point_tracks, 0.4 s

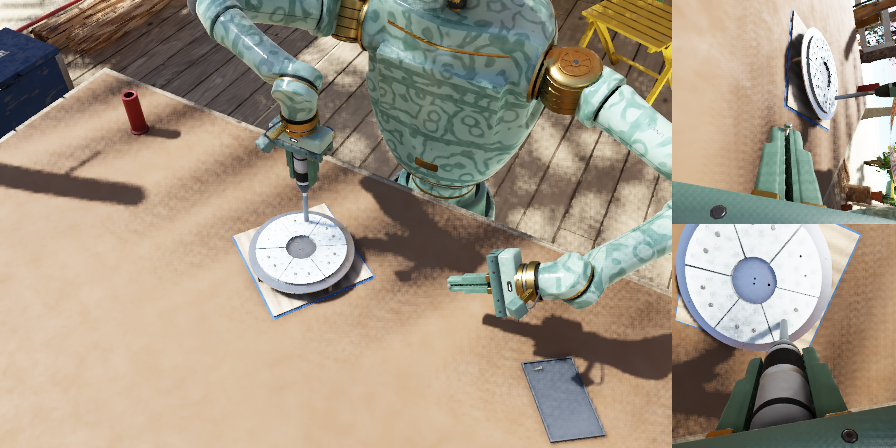R -64 -97 1159, 1 67 74, -87 -37 34, 33. L 220 109 1079, -83 8 56, -19 -97 -14, 2. Base. Camera 976, 0 -66 -75
0: (299.2, 125.7, 1.070)
1: (313.9, 178.5, 1.150)
2: (291.3, 169.4, 1.168)
10: (520.5, 281.0, 1.013)
11: (453.9, 276.8, 1.078)
12: (455.9, 288.4, 1.081)
base: (0.000, 0.000, 0.000)

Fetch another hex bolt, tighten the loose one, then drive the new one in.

0: (299.2, 126.3, 1.071)
1: (311.7, 178.1, 1.153)
2: (293.4, 170.7, 1.167)
10: (508.6, 274.3, 1.030)
11: (443.2, 263.7, 1.090)
12: (442.7, 277.4, 1.089)
